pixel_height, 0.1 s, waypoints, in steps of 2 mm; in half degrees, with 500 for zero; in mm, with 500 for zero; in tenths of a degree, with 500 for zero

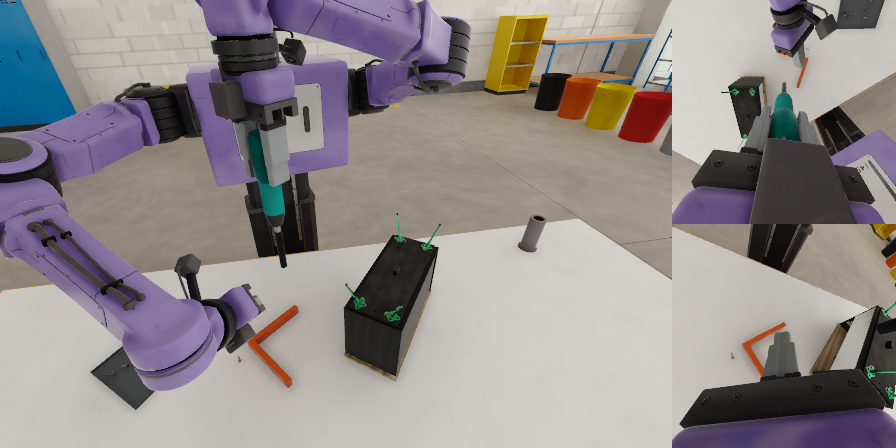R -160 415 365, 14 62 78, 80 -53 28, 0. L -99 166 380, 0 100 0, -77 0 64, 36. Base. Camera 1334, -2 56 83, 100 4 0

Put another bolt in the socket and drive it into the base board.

R245312446481459470500 L266168584500500500464 B500500500
